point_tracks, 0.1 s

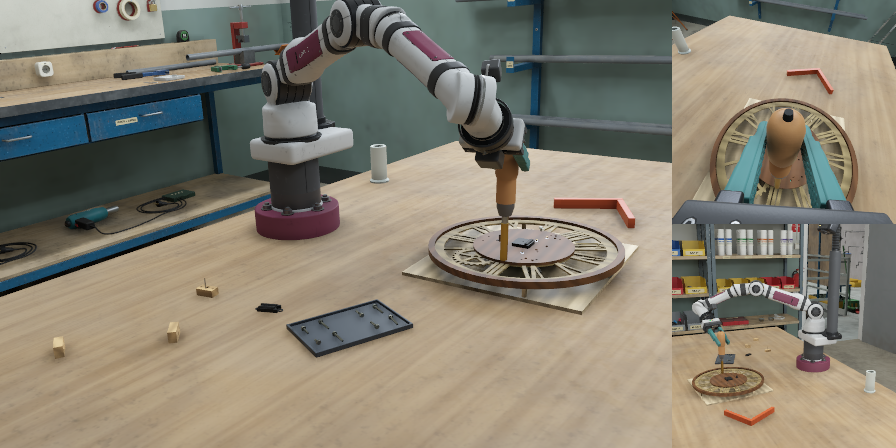R 263 -92 1013, 42 23 88, 89 10 -45, 34. Camera 428, -6 -95 -31
0: (491.6, 134.5, 0.908)
1: (490.7, 160.8, 1.025)
2: (526.6, 163.0, 1.001)

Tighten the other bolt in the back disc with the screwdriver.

0: (499.8, 129.4, 0.915)
1: (506.5, 161.0, 1.024)
2: (520.2, 162.3, 1.015)
